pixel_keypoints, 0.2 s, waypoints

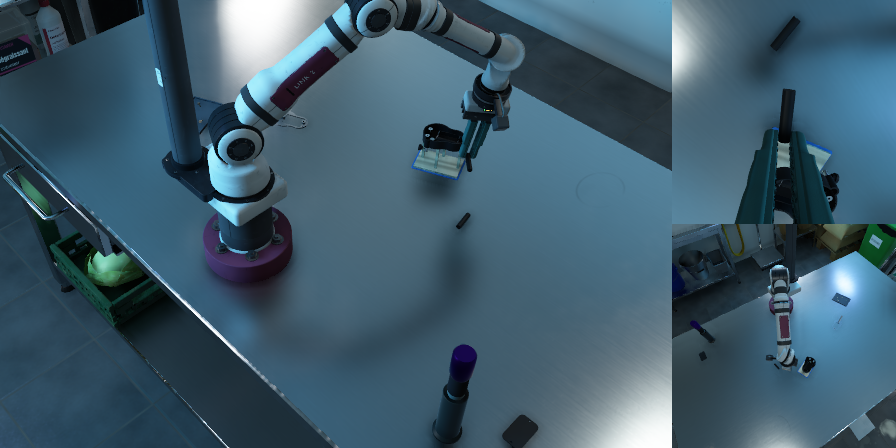R 263 -144 1491, -13 63 77, -99 -8 -10, 9. Camera 1102, 1 -69 -73

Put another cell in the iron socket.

R641308511630374512619375509
